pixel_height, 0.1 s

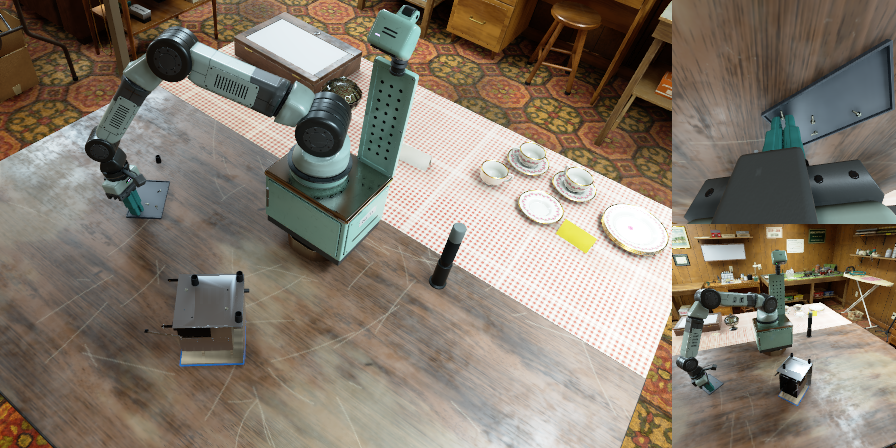R -441 1178 1050, 22 97 -9, 37 0 93, 6. Camera 1198, 8 75 66, 99 -10 0

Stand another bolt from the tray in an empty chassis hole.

R134206030500500500494
